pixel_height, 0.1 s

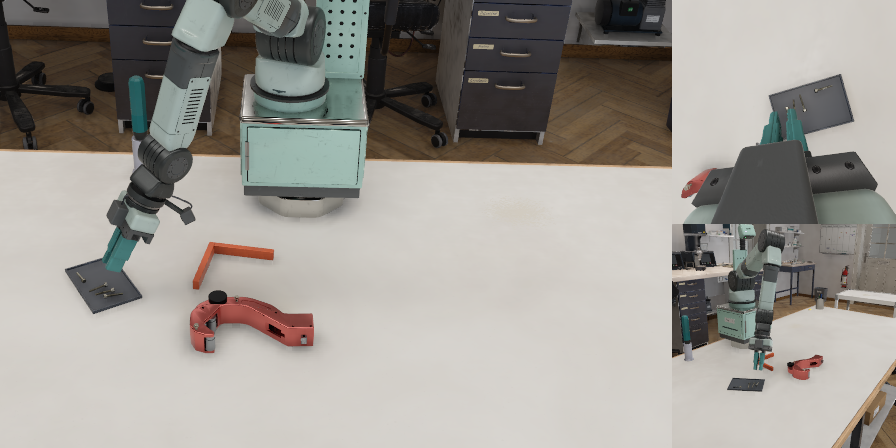R -353 1006 1342, -43 88 -22, -45 0 89, 12. Camera 1091, 3 56 83, 100 -5 0

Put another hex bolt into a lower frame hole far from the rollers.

R104261067488493520500
